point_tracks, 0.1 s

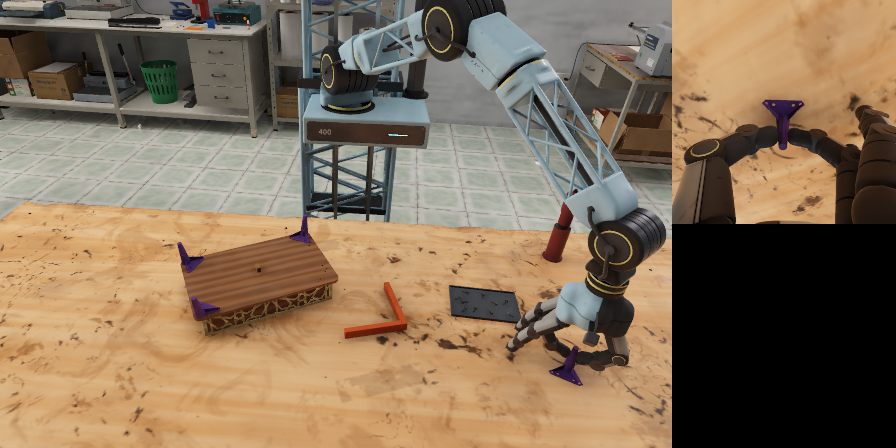R 446 252 848, -1 83 56, -84 -31 44, 9, tips 0 -18 158, 30 101 174, 0 14 160, -30 99 174. Camera 702, 2 -83 -56
0: (591.4, 310.4, 0.780)
1: (578.6, 359.3, 0.841)
2: (562.2, 352.5, 0.854)
3: (0.000, -0.018, 0.158)
4: (0.030, 0.101, 0.174)
5: (0.000, 0.014, 0.160)
6: (-0.030, 0.099, 0.174)

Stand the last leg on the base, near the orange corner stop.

0: (591.7, 310.5, 0.779)
1: (576.2, 358.4, 0.842)
2: (564.9, 353.7, 0.851)
3: (0.000, -0.016, 0.157)
4: (0.030, 0.101, 0.173)
5: (0.000, 0.009, 0.158)
6: (-0.030, 0.100, 0.173)
